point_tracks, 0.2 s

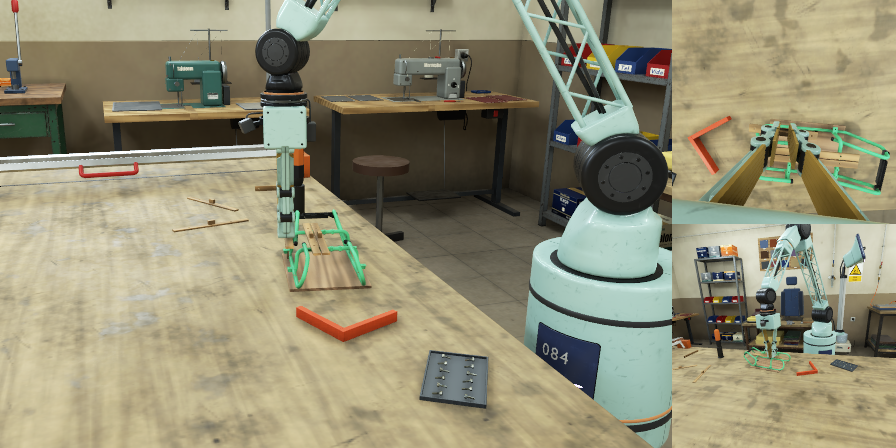R -101 1 1393, 0 96 27, -10 -27 96, 16. Base. Camera 547, 1 -95 -30
0: (284.0, 164.9, 1.360)
1: (285.2, 226.1, 1.375)
2: (284.7, 221.2, 1.410)
base: (0.000, 0.000, 0.000)

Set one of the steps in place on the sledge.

0: (283.5, 165.3, 1.411)
1: (285.1, 223.6, 1.433)
2: (284.2, 219.5, 1.460)
